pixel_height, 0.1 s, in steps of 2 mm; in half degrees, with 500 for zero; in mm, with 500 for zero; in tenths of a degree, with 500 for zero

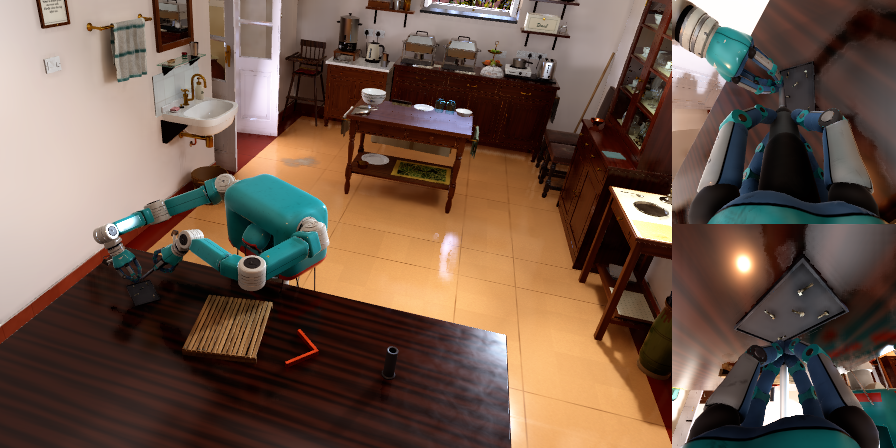R -691 1242 1649, 49 86 -13, 77 -36 53, 0, tips 0 -6 125, 6 0 124, 0 5 123, -6 0 123. L -583 1147 1619, -65 73 20, 36 7 93, 22, tips 0 19 123, 19 0 122, 0 -16 122, -16 0 122. Base. Camera 2069, 4 49 87, 100 -8 0

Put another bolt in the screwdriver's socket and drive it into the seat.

R135278413t500515491i480500487m500483488r518500489 L158264461500500500485t500478487i467496477m499530478r529496480 B500500500
